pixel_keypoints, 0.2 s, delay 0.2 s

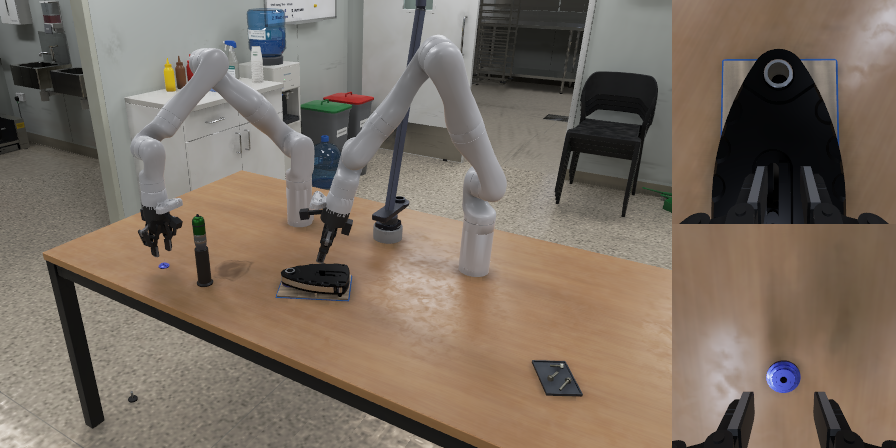R -535 70 1712, 0 91 42, -54 35 -77, 42. L -38 81 1590, -29 86 42, 9 -41 91, 24. Camera 844, 0 -91 -42

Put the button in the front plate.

R321481501 L498487500486536500485546500
